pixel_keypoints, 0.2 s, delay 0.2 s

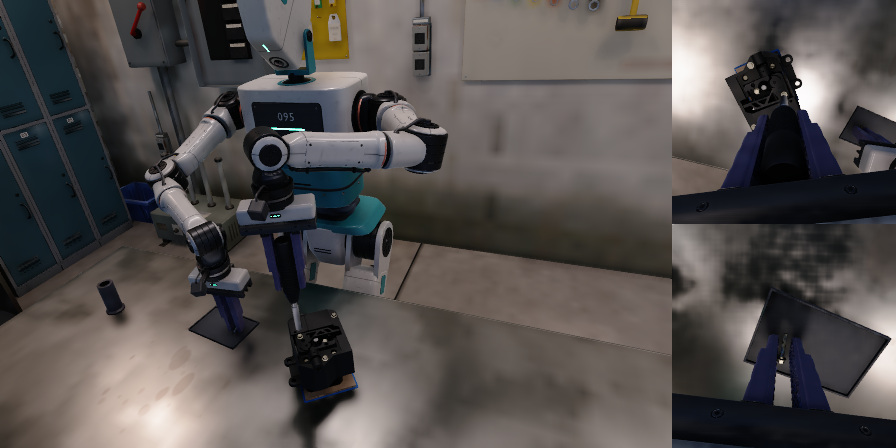R -242 243 1027, 12 82 56, -95 -6 29, 14. L -85 106 794, 10 87 49, -100 9 3, 33. Base. Camera 703, -9 -87 -48

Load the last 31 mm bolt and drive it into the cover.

R387594500405650501395647499 L443499499448583499458582500 B500500500
